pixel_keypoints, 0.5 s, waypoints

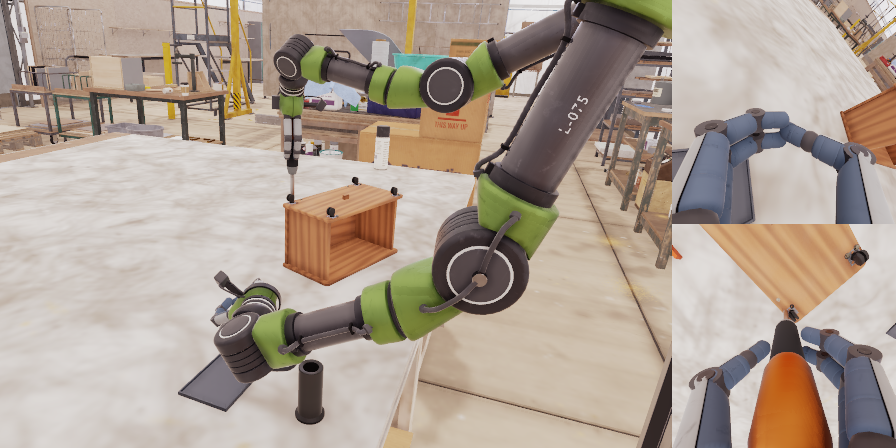R -113 -182 1199, -5 93 36, 19 36 -91, 31, tips 0 -23 145, 12 26 146, -12 23 146. L -194 151 906, -50 11 86, 61 -67 43, 0, tips 0 5 129, 12 -4 130, -12 -4 131. Base. Camera 565, 4 -93 -35

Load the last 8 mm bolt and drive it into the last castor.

R455323504455392506457400501t500499501i500497500m500499500 L418622501400612501393624501t500500500i500500500m500500499 B500500500
